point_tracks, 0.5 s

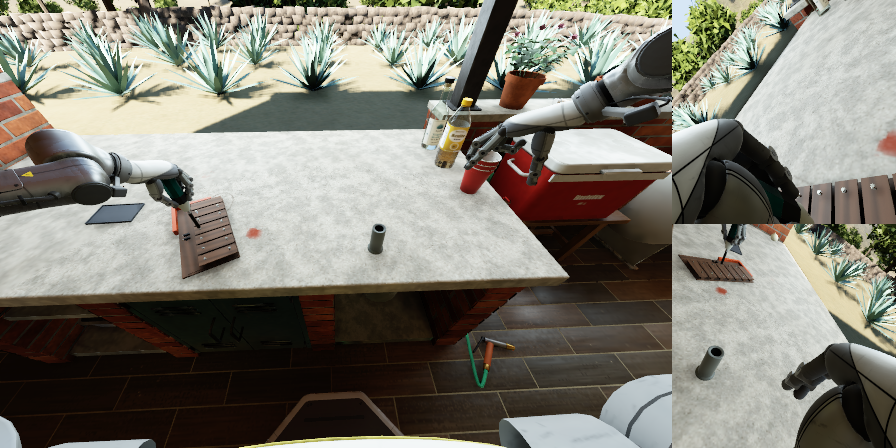R 357 -114 487, 0 70 72, -79 -44 42, 104, tips 9 -10 133, 26 112 135, 7 112 136, -11 43 71. L -431 -68 622, -7 58 81, -50 68 -53, 23, tips 15 -31 133, 25 -68 135, 6 -74 136, -12 -64 131. Base. Camera 552, 0 -69 -72
0: (534.2, 112.5, 0.401)
1: (532.2, 180.6, 0.461)
2: (469.2, 161.4, 0.513)
3: (0.009, -0.010, 0.133)
4: (0.026, 0.112, 0.135)
5: (0.007, 0.112, 0.136)
6: (-0.011, 0.043, 0.071)
10: (154.5, 164.0, 0.524)
11: (172.8, 203.3, 0.610)
12: (186.3, 193.6, 0.633)
13: (0.015, -0.031, 0.133)
14: (0.025, -0.068, 0.135)
15: (0.006, -0.074, 0.136)
16: (-0.012, -0.064, 0.131)
base: (0.000, 0.000, 0.000)

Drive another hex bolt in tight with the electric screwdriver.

0: (534.1, 112.5, 0.401)
1: (531.9, 180.6, 0.461)
2: (469.2, 161.3, 0.513)
3: (0.009, -0.010, 0.134)
6: (-0.011, 0.043, 0.070)
10: (156.4, 166.3, 0.529)
11: (176.7, 203.3, 0.618)
12: (185.5, 196.8, 0.634)
13: (0.022, -0.058, 0.123)
14: (0.023, -0.055, 0.131)
15: (0.007, -0.061, 0.131)
16: (-0.011, -0.061, 0.130)
